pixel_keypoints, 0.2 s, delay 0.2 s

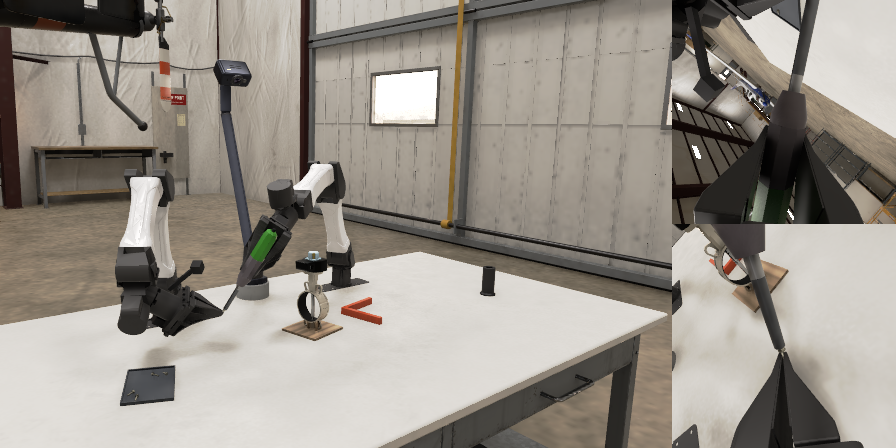R -269 201 1263, 73 49 47, 23 48 -85, 1. L -194 102 1233, -27 49 -83, 84 54 4, 30. Camera 511, 2 -99 -17

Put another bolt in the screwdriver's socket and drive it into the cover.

R338595501383626499383631504 L433525500421574500406560500
